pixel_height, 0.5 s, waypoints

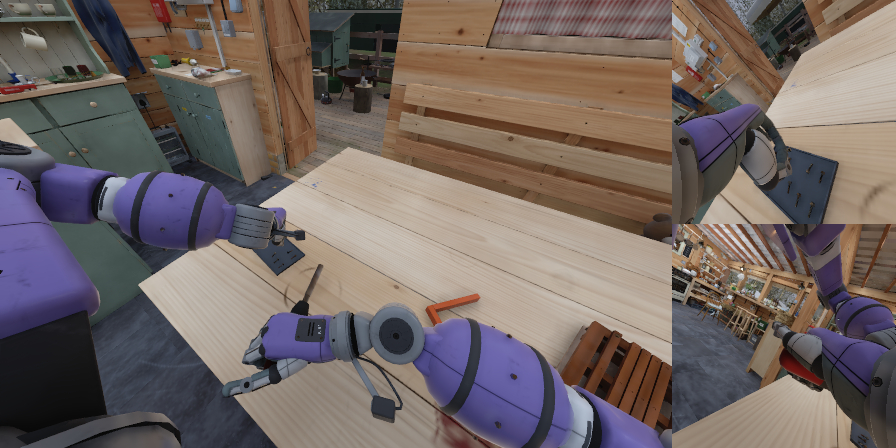R -116 411 104, -58 81 -8, -81 -57 13, 0, tips 68 94 79, 22 45 84, 5 40 78, -11 37 71. L -147 450 417, -4 99 16, 7 16 -98, 0, tips 18 -41 105, 19 -53 107, 7 -45 63, -10 -44 56. Base. Head 36 44. Camera 503, 0 69 73, 100 0 0

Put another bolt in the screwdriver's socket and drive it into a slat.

R262364093500500500500t496502501i500498493m500501492r500503494 L294233091490564515500t501496498i501505496m500500500r500500500 B500500500 E500500
